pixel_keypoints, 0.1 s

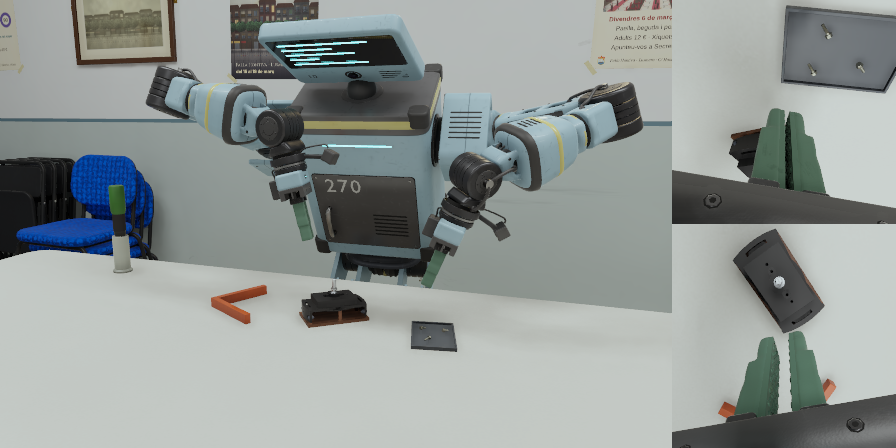R -56 18 1048, 24 96 12, -7 14 -99, 10. L 172 102 1006, -34 89 30, -30 20 -93, 2. Base. Camera 397, 0 -98 -20

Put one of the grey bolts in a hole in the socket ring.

R472413484494502483491506478 L616486514574559518577553523 B500500500
